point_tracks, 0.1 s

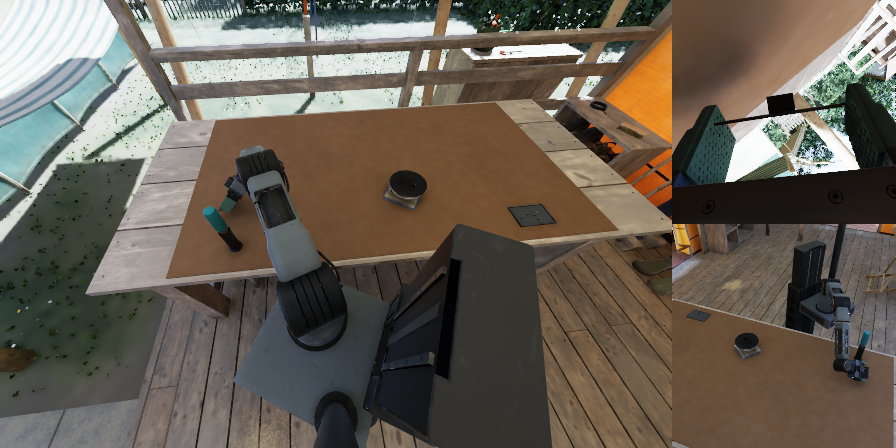R -414 -78 869, -60 79 13, 27 35 -90, 85. Base. Head -68 56. Camera 736, 0 -56 -83
0: (244.4, 177.3, 0.854)
1: (229.4, 199.2, 0.916)
2: (225.0, 206.7, 0.822)
base: (0.000, 0.000, 0.000)
head: (-1.183, 0.977)

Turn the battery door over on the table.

0: (246.7, 179.0, 0.855)
1: (231.6, 200.5, 0.918)
2: (222.2, 204.9, 0.820)
